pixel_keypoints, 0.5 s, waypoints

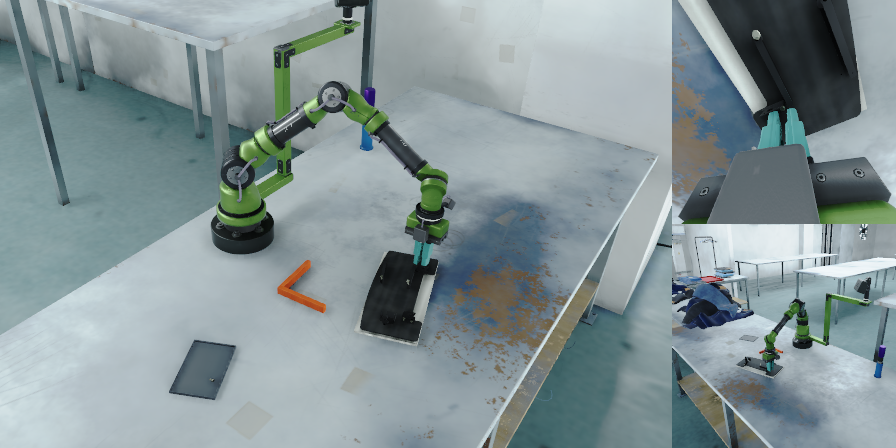R 217 90 1588, -6 85 53, -85 -32 41, 10. Camera 1005, 3 -82 -56

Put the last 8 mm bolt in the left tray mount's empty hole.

R591483495593549492576539497
